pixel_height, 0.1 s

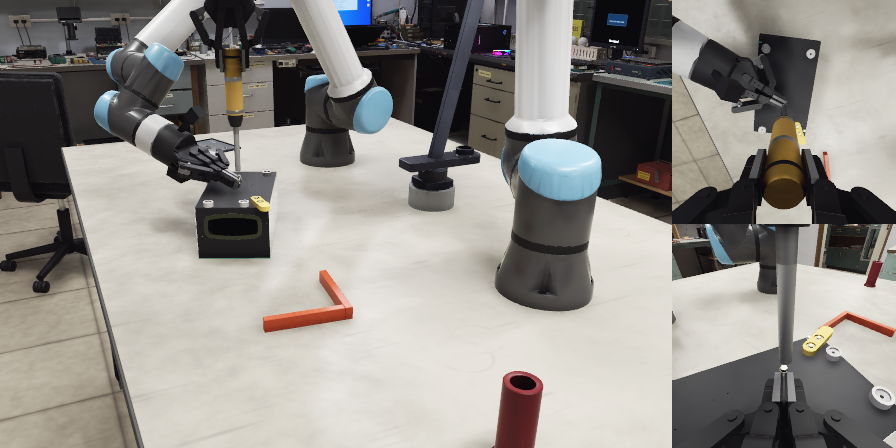R -197 350 1125, 85 36 -39, -42 0 -91, 2. L -176 132 1114, 0 100 0, 99 0 14, 30. Camera 471, 0 36 93, 100 -1 0

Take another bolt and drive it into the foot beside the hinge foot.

R227177121500500500498 L232058336500500500471
